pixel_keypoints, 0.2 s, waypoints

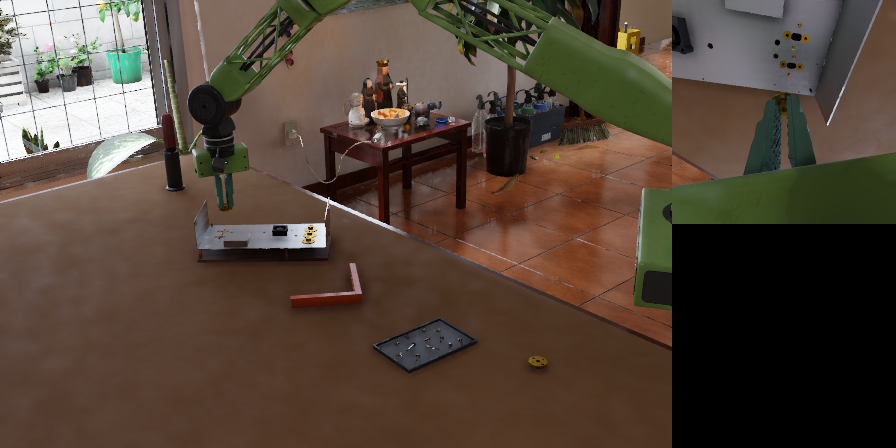R -241 -33 1773, 4 92 39, -94 17 -30, 9. Base. Camera 725, -4 -92 -39

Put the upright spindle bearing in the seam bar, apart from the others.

R382405488392483487382485490 B500500500
